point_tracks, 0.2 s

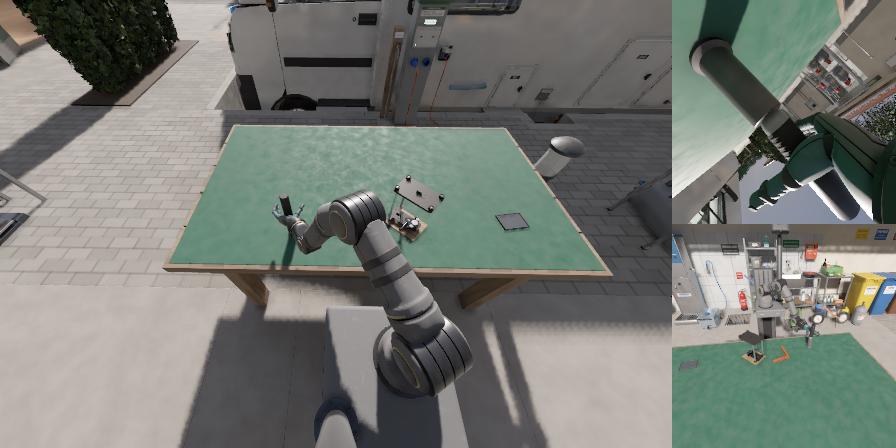R -176 -65 854, 5 -73 68, -99 5 14, 81, tips 13 -10 103, 18 89 104, 4 90 105. Base. Head 1 55. Camera 799, 0 -57 -82
0: (282.1, 229.5, 0.773)
1: (301.6, 205.0, 0.847)
2: (276.3, 206.8, 0.861)
3: (0.013, -0.010, 0.103)
4: (0.018, 0.089, 0.104)
5: (0.004, 0.090, 0.105)
base: (0.000, 0.000, 0.000)
head: (0.019, 0.958)

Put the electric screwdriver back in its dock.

0: (279.9, 238.7, 0.745)
1: (300.3, 212.6, 0.820)
2: (274.1, 214.2, 0.834)
3: (0.013, -0.010, 0.104)
